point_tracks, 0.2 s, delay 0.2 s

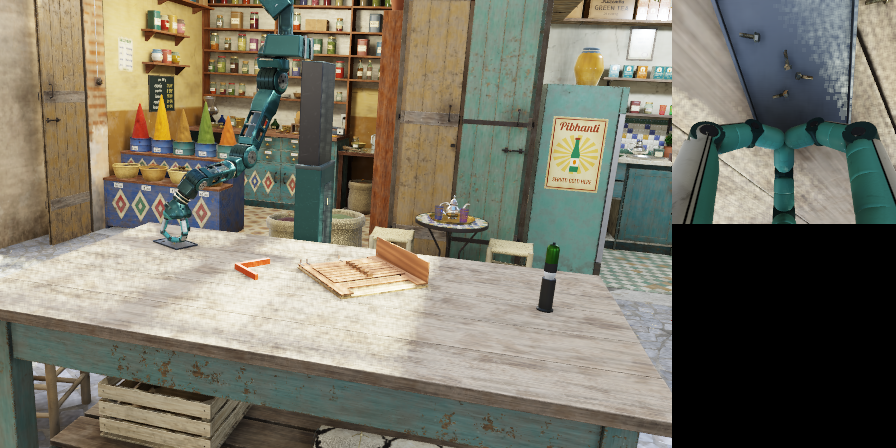R -576 69 2109, -1 98 18, 99 -2 17, 0, tips 0 -9 136, 9 5 136, -5 3 134. Base. Camera 605, 5 -97 -23
0: (176.5, 209.4, 2.088)
1: (174.9, 241.8, 2.108)
2: (180.5, 241.7, 2.111)
3: (0.000, -0.009, 0.136)
4: (0.009, 0.005, 0.136)
5: (-0.005, 0.003, 0.134)
base: (0.000, 0.000, 0.000)

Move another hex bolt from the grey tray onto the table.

0: (176.4, 208.9, 2.087)
1: (174.9, 241.4, 2.107)
2: (180.5, 241.2, 2.111)
3: (0.000, -0.001, 0.131)
4: (-0.003, -0.001, 0.126)
5: (0.004, -0.002, 0.128)
